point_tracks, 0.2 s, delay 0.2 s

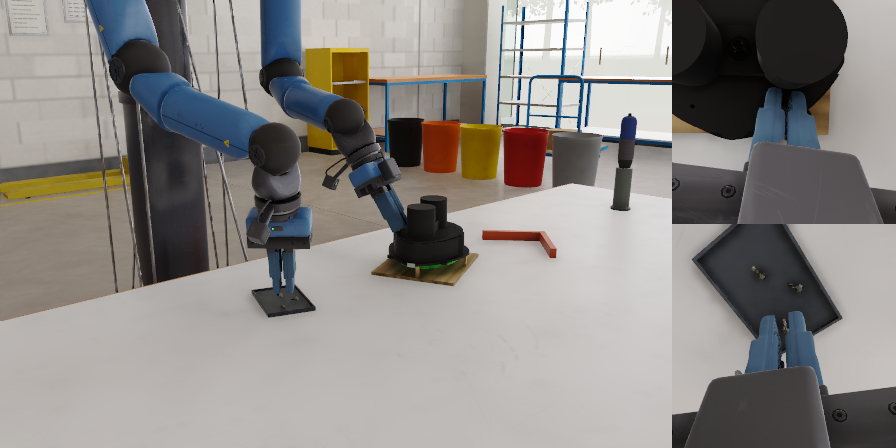R -83 93 1013, 2 90 43, 100 1 -7, 9. L 117 -2 1196, 45 89 -6, -54 22 -81, 6. Base. Camera 389, -1 -97 -25
0: (278.1, 213.0, 0.961)
1: (273.6, 281.6, 1.014)
2: (291.9, 281.8, 1.013)
10: (368.4, 165.4, 1.203)
11: (394.5, 223.7, 1.185)
12: (401.0, 220.6, 1.206)
base: (0.000, 0.000, 0.000)

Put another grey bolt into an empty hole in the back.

0: (278.4, 215.0, 0.963)
1: (273.7, 283.3, 1.016)
2: (292.2, 283.6, 1.014)
10: (368.9, 166.1, 1.203)
11: (395.7, 224.0, 1.188)
12: (400.6, 221.6, 1.204)
